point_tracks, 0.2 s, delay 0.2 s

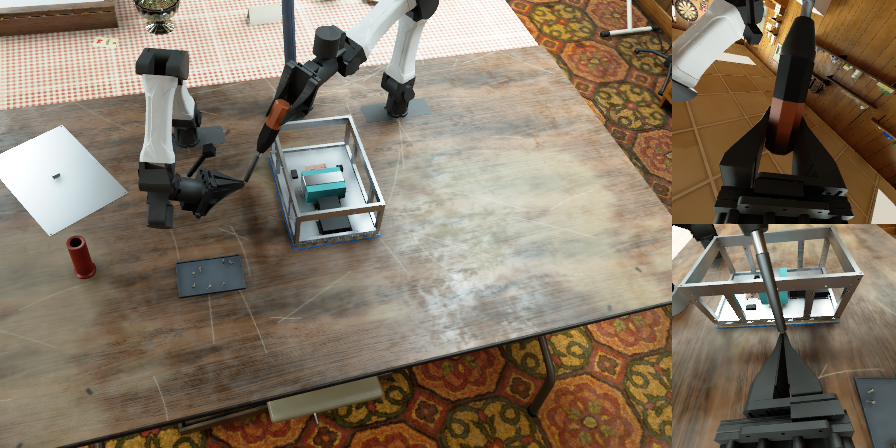R -225 -94 1590, 82 13 55, 33 68 -65, 2. L -131 -234 1491, -52 58 -63, 81 58 -13, 34. Camera 2071, 9 -62 -78
0: (190.2, 173.9, 1.524)
1: (237.4, 179.5, 1.597)
2: (239.7, 185.6, 1.583)
10: (304.9, 90.8, 1.566)
11: (284.8, 123.0, 1.488)
12: (265.3, 109.3, 1.494)

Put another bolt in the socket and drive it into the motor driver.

0: (190.2, 173.4, 1.523)
1: (237.6, 179.0, 1.596)
2: (239.7, 184.5, 1.583)
10: (305.0, 90.6, 1.566)
11: (283.1, 121.5, 1.488)
12: (267.2, 110.3, 1.494)
